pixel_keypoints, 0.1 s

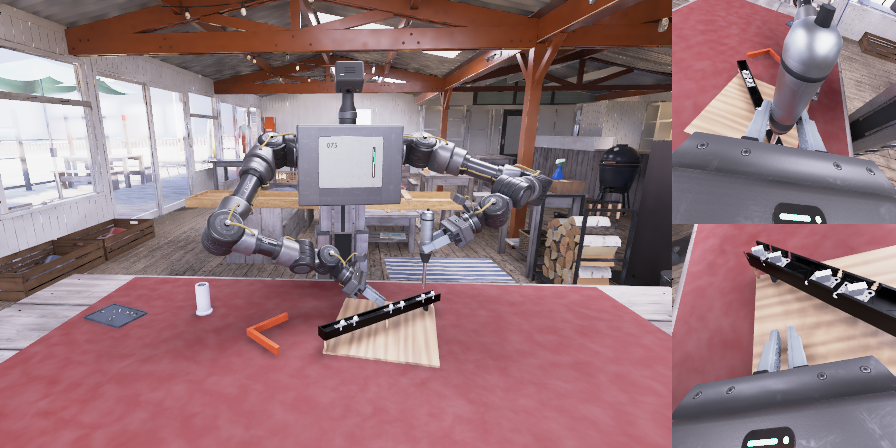R 136 233 1121, 80 60 3, -14 24 -96, 11. L 250 61 1029, -88 46 9, -2 -24 97, 35. Base. Camera 527, 0 -97 -24

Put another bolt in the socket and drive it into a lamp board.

R513580500544611500544618500 L627504501587532485588535518 B500500500
